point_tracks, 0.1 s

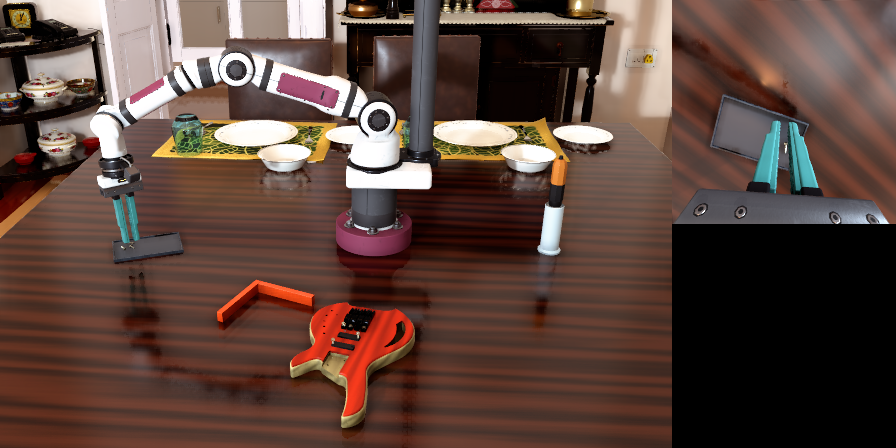R -437 25 1497, 8 93 35, -85 25 -47, 10. Camera 1467, -1 -91 -42
0: (119.2, 180.7, 1.455)
1: (136.5, 232.8, 1.504)
2: (122.5, 236.4, 1.490)

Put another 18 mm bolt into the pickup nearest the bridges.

0: (115.4, 184.6, 1.471)
1: (130.7, 235.0, 1.526)
2: (116.8, 238.4, 1.512)
